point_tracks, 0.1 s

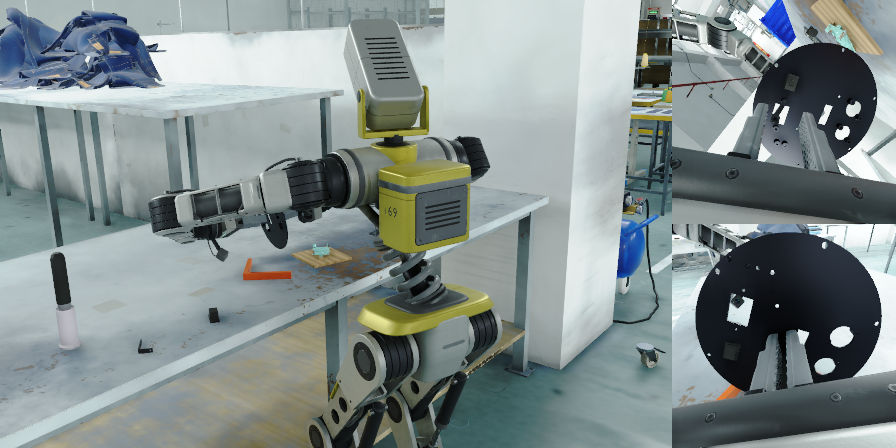R -170 -20 1935, -83 32 -46, -55 -37 75, 7. L -211 -8 1849, 83 -11 54, -50 25 83, 34. Base. Camera 649, -3 -96 -27
0: (310.9, 203.0, 1.990)
1: (277.6, 217.7, 1.925)
2: (272.9, 214.2, 1.945)
10: (216.6, 225.1, 1.784)
11: (253.5, 222.6, 1.871)
12: (261.6, 217.5, 1.827)
base: (0.000, 0.000, 0.000)

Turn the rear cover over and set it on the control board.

0: (314.4, 195.6, 1.993)
1: (282.9, 216.8, 1.940)
2: (278.9, 213.3, 1.953)
10: (216.6, 210.3, 1.773)
11: (250.9, 212.9, 1.869)
12: (261.3, 210.0, 1.827)
